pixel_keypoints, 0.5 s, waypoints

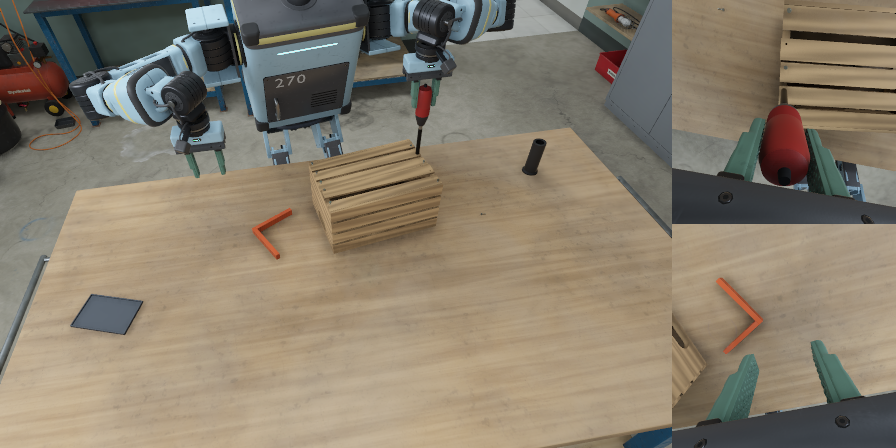R -307 -131 1056, 4 68 73, -99 14 -7, 52. L 224 -314 1110, 4 69 73, -99 13 -7, 37. Base. Camera 931, -4 -68 -73

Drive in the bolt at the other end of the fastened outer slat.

R360357500388416500359421500 L599243455584316459603312458 B500500500
